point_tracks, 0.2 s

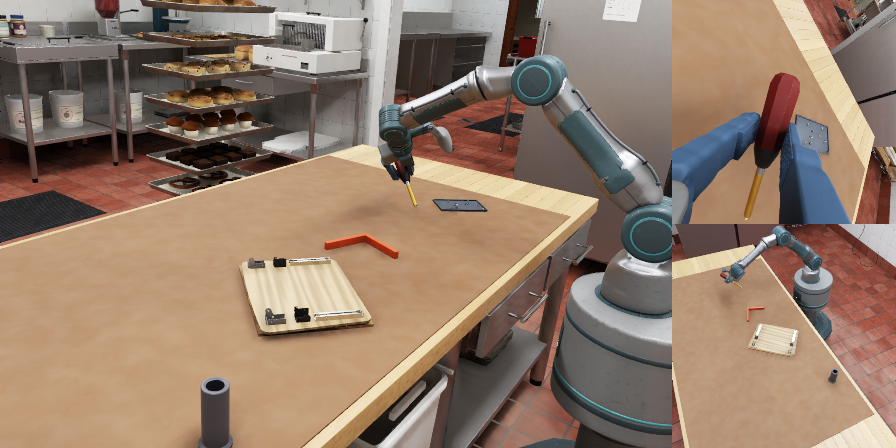R 212 -158 1776, 26 41 88, 93 -34 -12, 30. Base. Camera 609, 7 -93 -36
0: (400.4, 147.9, 1.671)
1: (399.1, 172.0, 1.779)
2: (415.5, 166.1, 1.773)
base: (0.000, 0.000, 0.000)

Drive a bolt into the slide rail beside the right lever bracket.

0: (392.3, 151.9, 1.612)
1: (394.9, 170.5, 1.725)
2: (401.7, 168.0, 1.722)
